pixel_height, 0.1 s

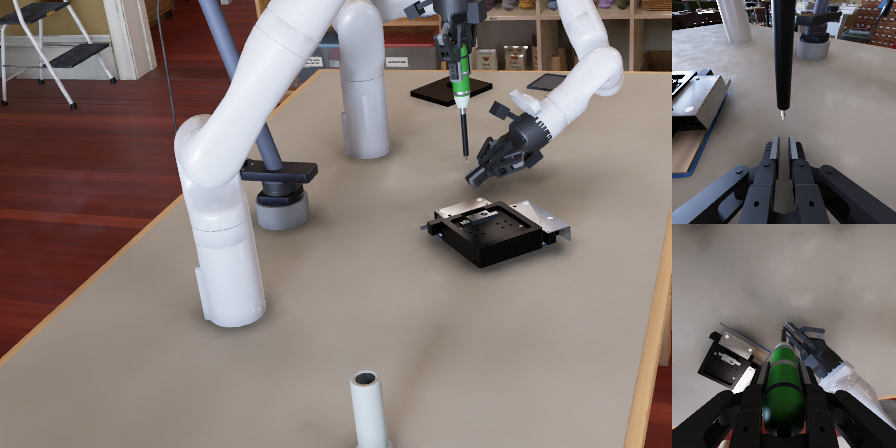R 155 596 1792, 2 100 -1, 53 0 85, 31. L 179 818 1800, -83 47 -30, -34 0 94, 10. Camera 851, -5 44 90, 99 12 0

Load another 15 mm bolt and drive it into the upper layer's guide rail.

R459064256500500500470
